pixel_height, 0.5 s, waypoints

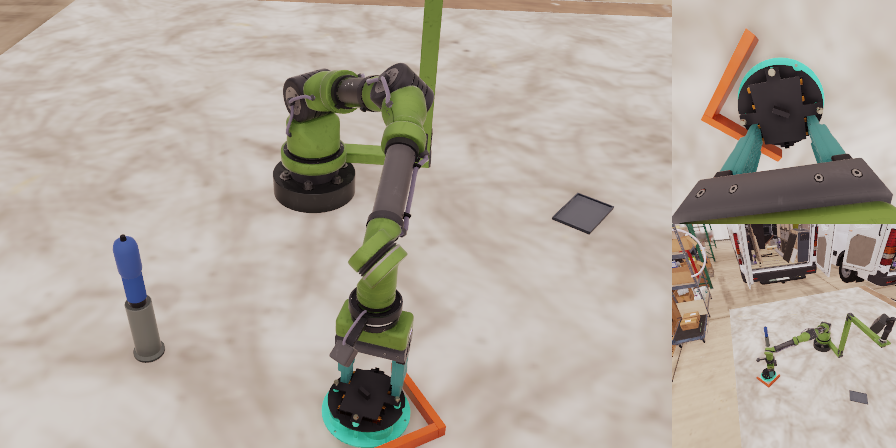R 48 747 653, 0 100 -1, -95 0 31, 63. Camera 787, 0 59 81, 100 0 0

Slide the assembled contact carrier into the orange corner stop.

R376382037500500500490
